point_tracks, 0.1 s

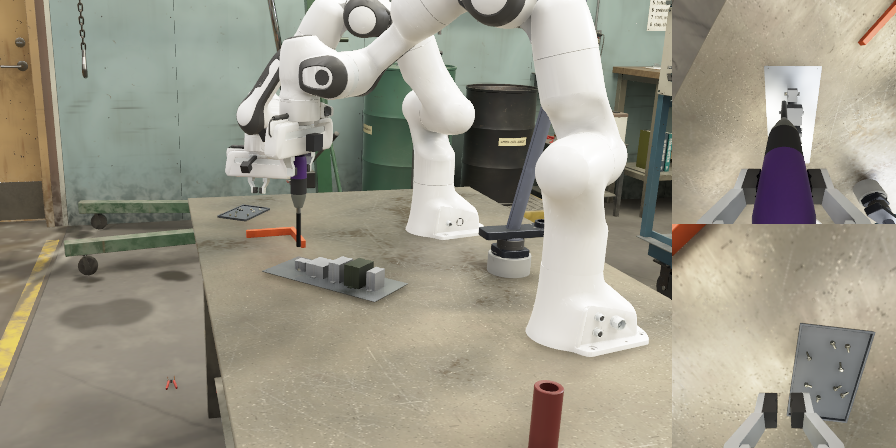R -226 -102 2167, -4 99 11, -96 -7 29, 10. L -81 -123 1649, -2 96 28, 58 -22 79, 37. Camera 1346, 1 -96 -27
0: (258.7, 146.8, 2.154)
1: (262.3, 188.5, 2.163)
2: (252.7, 187.9, 2.172)
10: (298.6, 113.3, 1.616)
11: (306.2, 165.5, 1.672)
12: (290.4, 169.5, 1.627)

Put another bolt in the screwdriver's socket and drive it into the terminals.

0: (252.8, 148.8, 2.191)
1: (258.0, 189.3, 2.212)
2: (249.1, 188.7, 2.222)
10: (298.6, 112.8, 1.616)
11: (301.1, 166.3, 1.657)
12: (295.6, 167.7, 1.641)
